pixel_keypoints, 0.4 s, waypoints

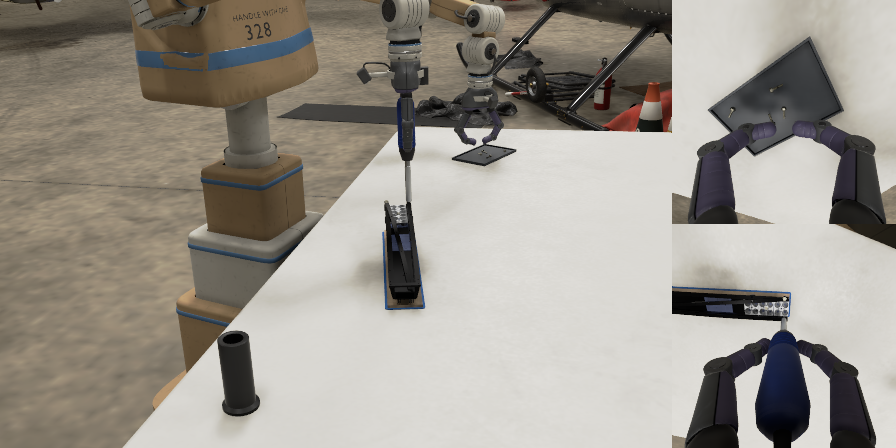R 131 -154 1383, 5 94 33, 4 -33 94, 26, tips 0 -22 146, 0 20 146. L 360 -199 1884, 6 93 37, -96 16 -24, 16, tips 0 17 130, 0 -16 131. Base. Camera 558, -6 -93 -37

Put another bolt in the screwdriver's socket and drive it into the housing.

R568279501570379506569374496t500516494i500476490 L642310500636382500647379499t500500500i500500500
